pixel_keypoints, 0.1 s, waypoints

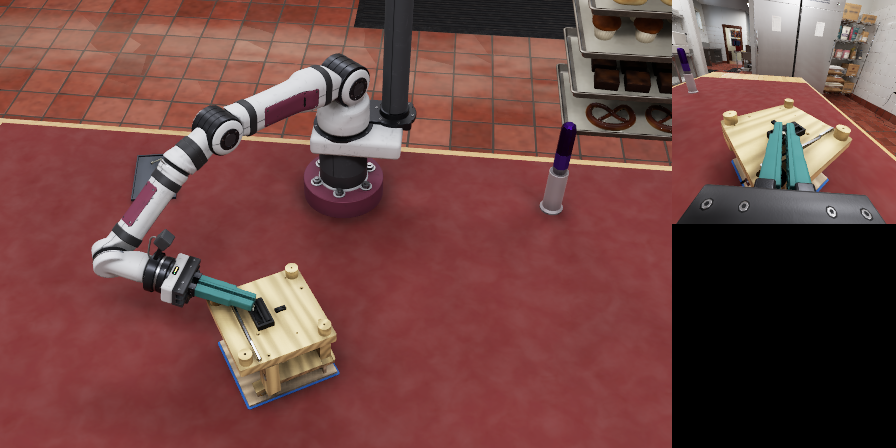R -149 128 1409, 95 29 -6, -25 68 -69, 5. Camera 1224, -1 -71 -70

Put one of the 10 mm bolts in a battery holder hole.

R344582500414603502409624500
